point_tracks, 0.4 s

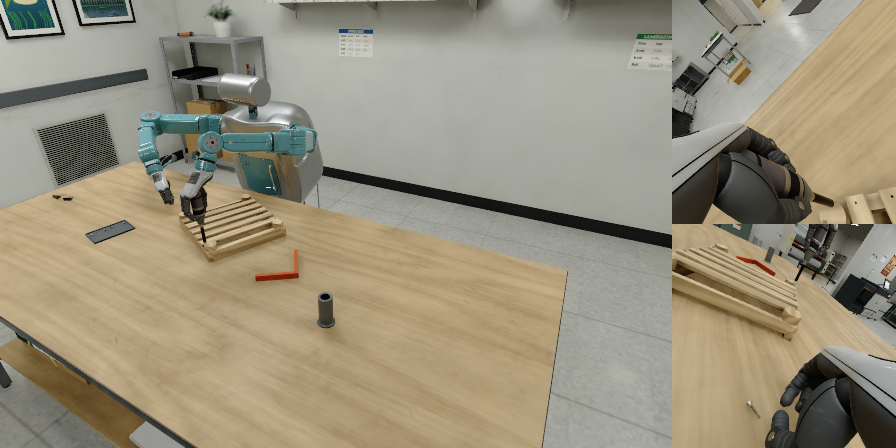R -676 -86 1691, 26 82 52, 28 45 -85, 0, tips 17 36 107, 18 59 108, 6 44 74. L -429 -33 1279, 9 83 54, 49 -51 70, 25, tips 20 -27 124, 24 -68 124, 5 -67 124. Base. Camera 761, -2 -87 -49
0: (158.0, 177.0, 1.628)
1: (172.1, 201.3, 1.699)
2: (171.8, 203.3, 1.682)
3: (0.017, 0.036, 0.107)
4: (0.018, 0.059, 0.108)
5: (0.006, 0.044, 0.074)
10: (187.4, 178.4, 1.214)
11: (203.6, 209.1, 1.295)
12: (193.2, 216.2, 1.263)
13: (0.020, -0.027, 0.124)
14: (0.024, -0.068, 0.124)
15: (0.005, -0.067, 0.124)
base: (0.000, 0.000, 0.000)

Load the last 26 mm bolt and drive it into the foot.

0: (158.1, 177.0, 1.628)
1: (172.1, 201.3, 1.699)
2: (171.8, 203.3, 1.682)
10: (187.6, 179.4, 1.214)
11: (202.0, 211.3, 1.290)
12: (195.2, 215.9, 1.269)
13: (0.021, -0.058, 0.111)
14: (0.021, -0.051, 0.119)
15: (0.005, -0.053, 0.117)
